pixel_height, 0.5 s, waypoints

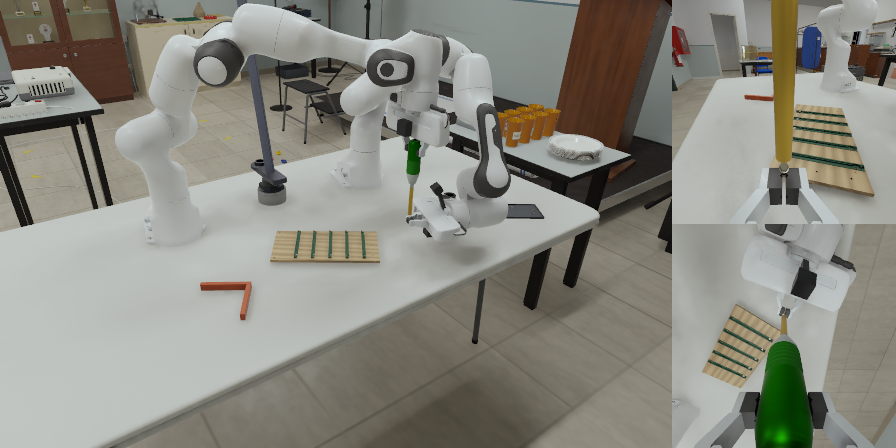R 204 457 1201, -2 100 -2, 55 -1 -84, 36. L 213 671 1203, -97 0 -24, -24 0 97, 2. Camera 786, 0 49 87, 100 0 0

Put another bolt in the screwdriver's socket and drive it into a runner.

R414146335500500500464 L411220114500500500503
